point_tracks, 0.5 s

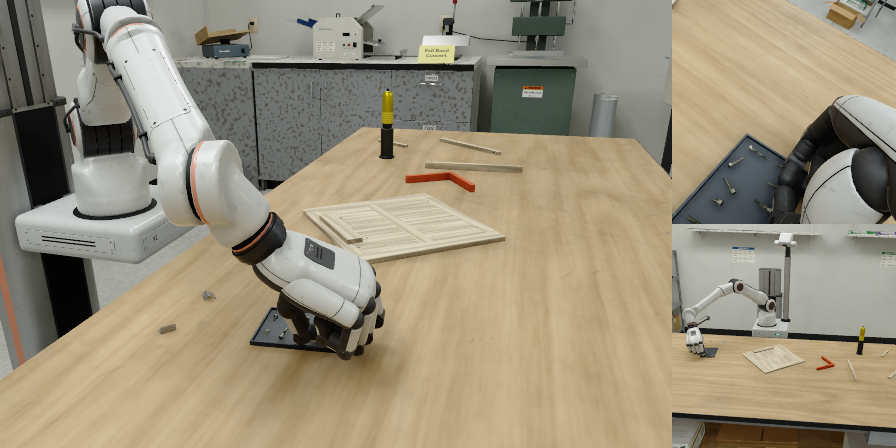R -4 159 749, 0 82 57, 100 2 -3, 0, tips 24 56 155, 26 77 156, 9 62 98, -14 58 87, -30 57 79. Base. Camera 1167, -1 -94 -34
0: (331.8, 273.0, 0.681)
1: (324.6, 342.4, 0.750)
2: (339.7, 342.8, 0.749)
3: (0.024, 0.056, 0.155)
4: (0.026, 0.077, 0.156)
5: (0.009, 0.062, 0.098)
6: (-0.014, 0.058, 0.087)
7: (-0.030, 0.057, 0.079)
base: (0.000, 0.000, 0.000)

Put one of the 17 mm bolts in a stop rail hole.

0: (332.2, 267.2, 0.678)
1: (324.9, 337.4, 0.747)
2: (340.0, 337.8, 0.746)
3: (0.025, 0.058, 0.154)
4: (0.026, 0.076, 0.156)
5: (0.009, 0.063, 0.097)
6: (-0.014, 0.058, 0.086)
7: (-0.029, 0.057, 0.078)
